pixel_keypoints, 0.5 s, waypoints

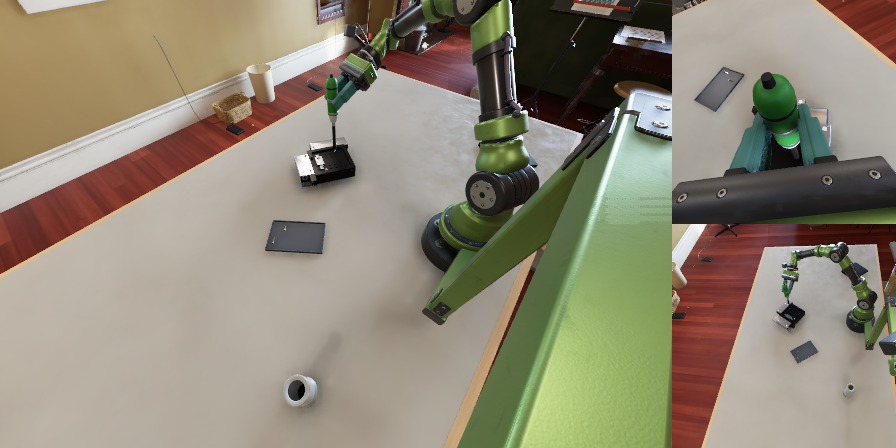R -7 -346 668, -69 70 18, -53 -66 53, 31. Camera 537, 0 -59 -81

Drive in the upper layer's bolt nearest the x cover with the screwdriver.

R529265493499319508496314483
